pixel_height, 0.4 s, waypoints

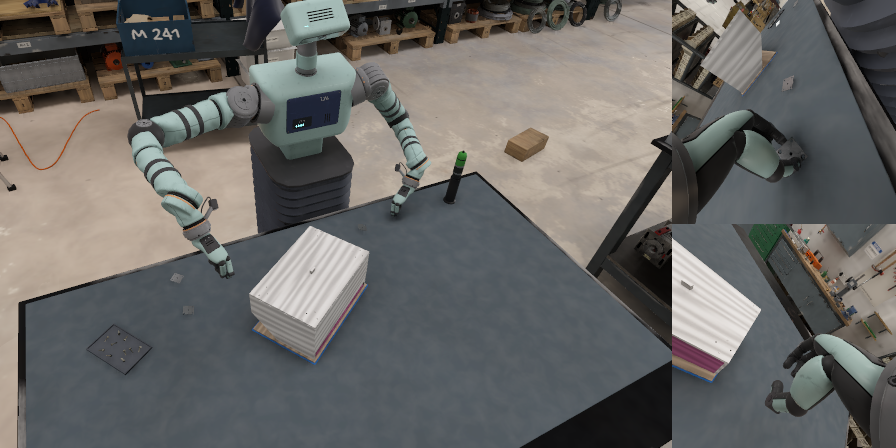R -238 879 735, 0 100 1, 71 1 -70, 12, tips 15 22 91, 14 57 91, 5 37 62. L 285 1140 1272, 0 100 0, 54 0 84, 7, tips 14 -26 103, 14 -54 104, 5 -37 57. Base. Camera 1151, 4 69 72, 100 -5 0

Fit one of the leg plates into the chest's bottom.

R220272272500500500501t500500500i501500500m500500500 L396211011491500505493t500495500i500505500m500499498 B500500500
